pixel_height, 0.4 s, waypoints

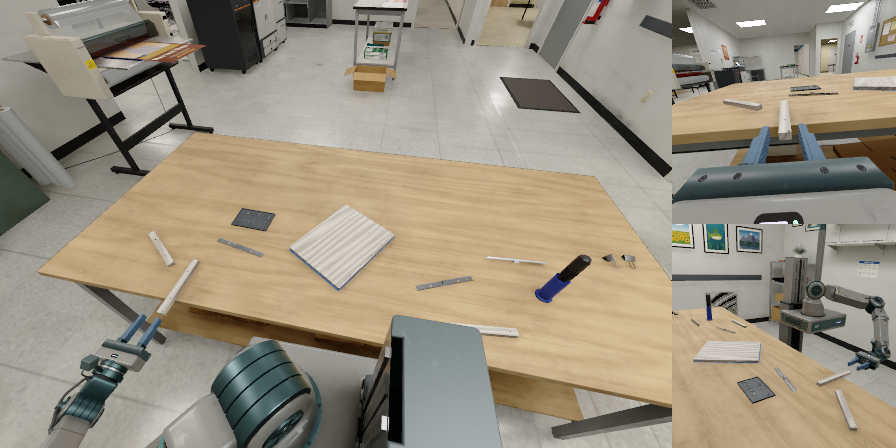R -533 750 326, 21 6 98, 98 0 -21, 40. Base. Head -80 47. Camera 782, 0 73 69, 100 0 0

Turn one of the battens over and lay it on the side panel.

R154321008507500498500 B500500500
